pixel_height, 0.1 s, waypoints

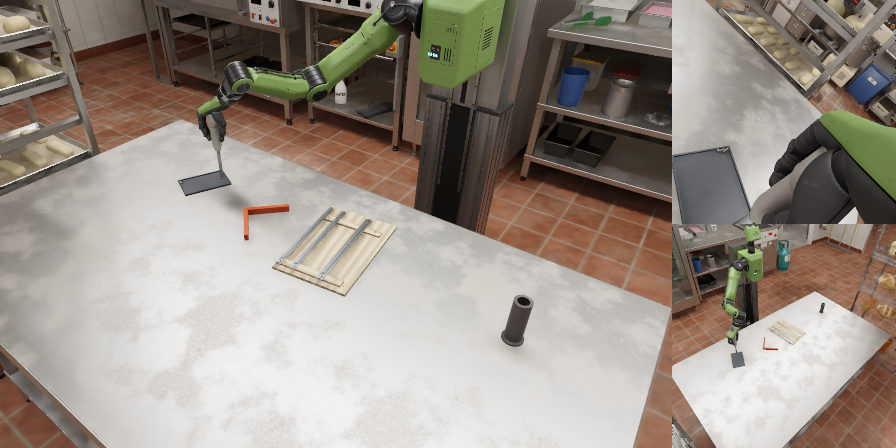R -374 693 1400, 0 100 3, -93 -1 38, 21, tips 16 21 124, 24 57 125, 6 58 125, -11 43 56. Base. Camera 845, 0 59 81, 100 0 0

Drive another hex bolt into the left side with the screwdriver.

R207137152500492500486t501520496i498492497m500492496r500500499 B500500500
